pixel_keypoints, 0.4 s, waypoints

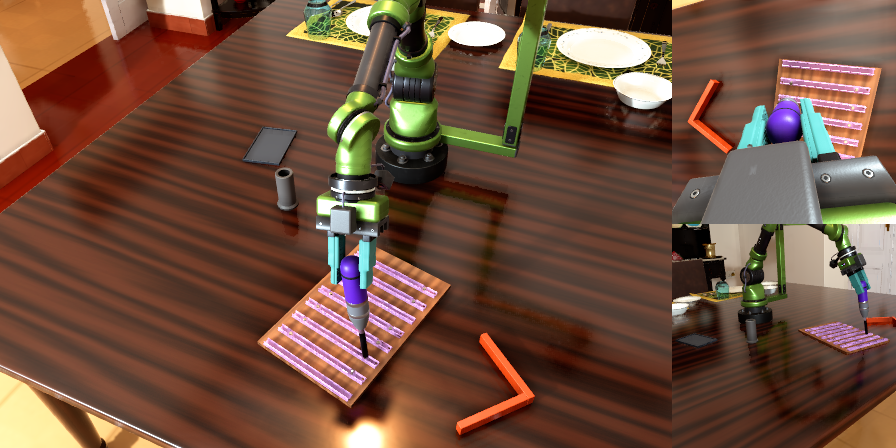R 23 77 841, 0 96 28, -92 -12 38, 35. Camera 819, -4 -74 -68

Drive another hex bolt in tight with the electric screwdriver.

R536477458533593486520588468
